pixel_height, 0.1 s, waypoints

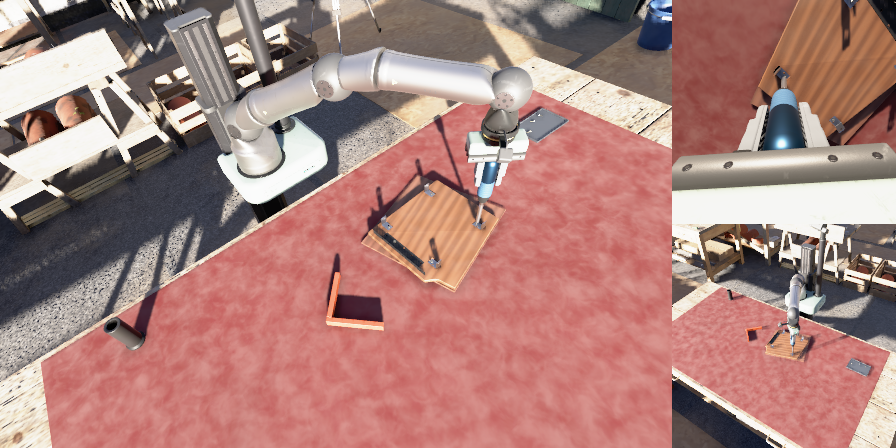R 253 631 598, 0 100 -2, -100 0 8, 32. Base. Camera 808, -11 77 62, 99 15 0

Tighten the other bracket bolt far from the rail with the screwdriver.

R487178178500500500469 B500500500
